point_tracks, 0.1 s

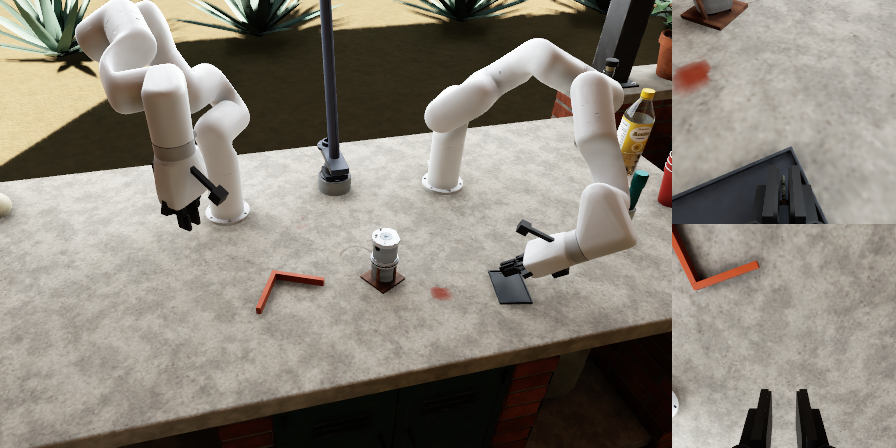R -300 -16 1108, -1 79 61, -50 53 -69, 17. L 429 106 1334, -71 34 61, 37 -56 74, 6. Camera 930, 0 -80 -61
0: (177.1, 164.1, 1.035)
1: (193.3, 210.3, 1.121)
2: (180.8, 219.7, 1.095)
10: (558.0, 251.3, 1.260)
11: (511.4, 263.0, 1.344)
12: (509.9, 269.6, 1.324)

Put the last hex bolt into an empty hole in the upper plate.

0: (177.0, 164.0, 1.035)
1: (193.2, 210.2, 1.121)
2: (180.8, 219.6, 1.095)
10: (558.5, 249.9, 1.257)
11: (511.5, 262.5, 1.338)
12: (510.4, 267.6, 1.323)
